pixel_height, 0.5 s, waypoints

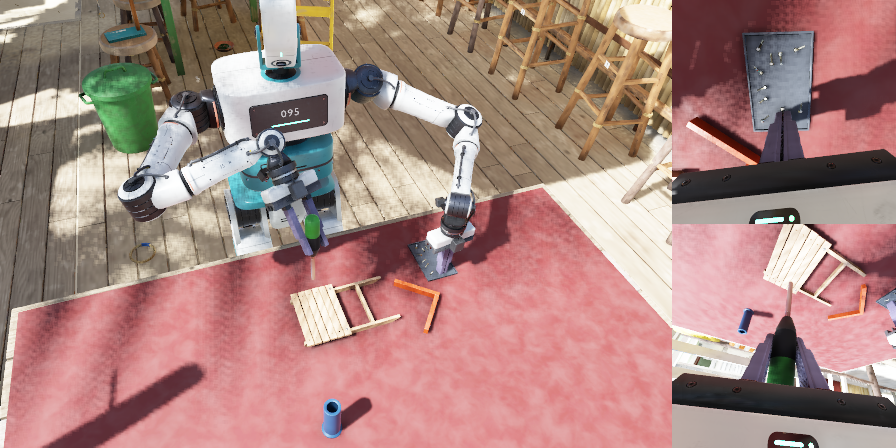R -35 898 797, 39 77 -50, 78 0 62, 35. L 329 1171 953, 0 100 0, 90 0 43, 1. Base. Camera 1186, 1 72 69, 100 -1 0

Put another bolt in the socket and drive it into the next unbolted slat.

R315244290500500500465 L427264050488468525499 B500500500
